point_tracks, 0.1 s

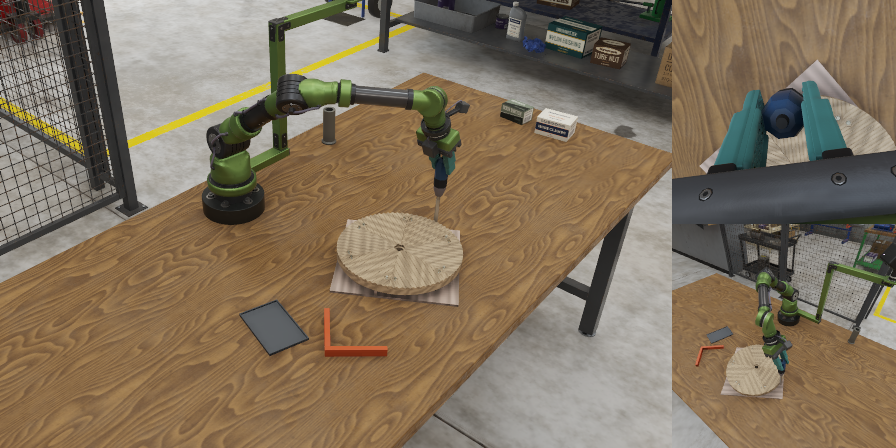R 267 -146 1761, 24 59 77, 75 39 -53, 31. Camera 1079, 2 -82 -57
0: (436.2, 130.7, 1.668)
1: (434.0, 160.6, 1.774)
2: (451.0, 167.6, 1.748)

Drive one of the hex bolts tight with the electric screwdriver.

0: (438.7, 127.9, 1.672)
1: (438.9, 163.1, 1.765)
2: (445.6, 165.8, 1.755)
